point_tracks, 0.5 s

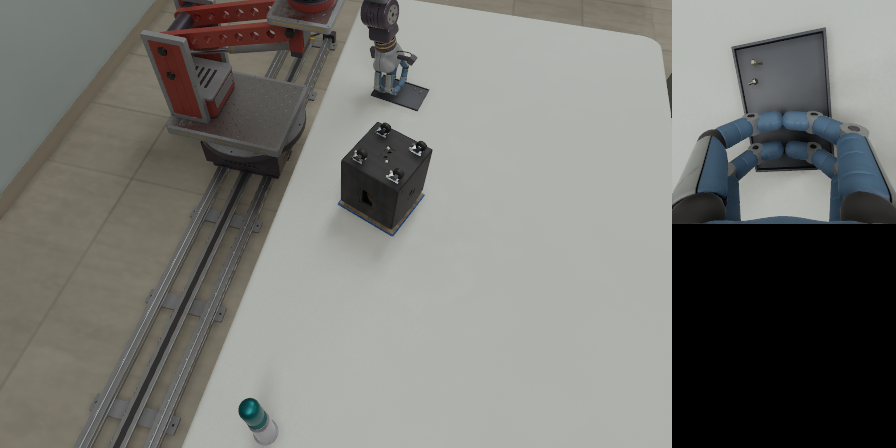R 171 -402 1442, 24 55 80, -54 76 -36, 0, tips 19 -8 130, 18 7 130, -18 9 131, -18 -9 131. Base. Camera 1001, 0 -54 -84
0: (386.7, 53.9, 1.346)
1: (394.4, 85.1, 1.446)
2: (391.1, 89.6, 1.439)
3: (0.019, -0.008, 0.130)
4: (0.018, 0.007, 0.130)
5: (-0.018, 0.009, 0.131)
6: (-0.018, -0.009, 0.131)
base: (0.000, 0.000, 0.000)

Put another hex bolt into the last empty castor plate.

0: (384.6, 42.0, 1.299)
1: (395.3, 75.8, 1.395)
2: (391.8, 80.4, 1.387)
3: (0.019, -0.007, 0.130)
4: (0.018, 0.005, 0.129)
5: (-0.018, 0.005, 0.129)
6: (-0.018, -0.005, 0.129)
